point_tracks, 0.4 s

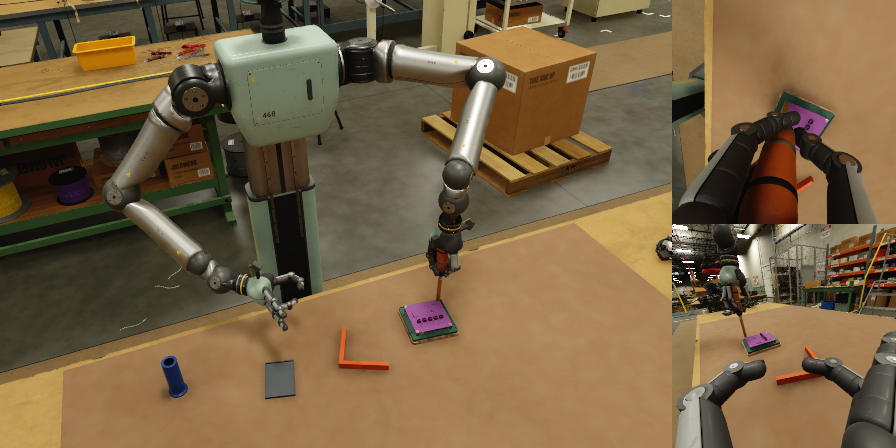R -96 190 1509, 97 15 -22, -26 59 -77, 36, tips 0 -28 129, 23 103 129, 0 26 131, -23 103 129. L 295 122 1559, -1 78 63, 53 54 -66, 22, tips 0 18 145, 23 8 142, 0 -22 147, -23 6 142. Base. Camera 1190, -5 -81 -59
0: (257.8, 286.1, 1.535)
1: (302.7, 286.6, 1.530)
2: (296.3, 300.9, 1.487)
3: (0.000, -0.028, 0.129)
4: (0.023, 0.103, 0.129)
5: (0.000, 0.026, 0.131)
6: (-0.023, 0.103, 0.129)
10: (446.9, 233.8, 1.483)
11: (446.1, 271.3, 1.545)
12: (436.3, 262.5, 1.573)
13: (0.000, 0.018, 0.145)
14: (0.023, 0.008, 0.142)
15: (0.000, -0.022, 0.147)
16: (-0.023, 0.006, 0.142)
base: (0.000, 0.000, 0.000)

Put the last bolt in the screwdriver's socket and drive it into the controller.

0: (257.9, 286.1, 1.535)
1: (302.7, 286.6, 1.530)
2: (296.3, 300.8, 1.487)
5: (0.000, 0.026, 0.130)
10: (446.6, 235.4, 1.486)
11: (444.0, 271.1, 1.552)
12: (437.8, 265.5, 1.570)
13: (0.000, -0.002, 0.136)
14: (0.023, 0.007, 0.142)
15: (0.000, 0.008, 0.134)
16: (-0.023, 0.006, 0.143)
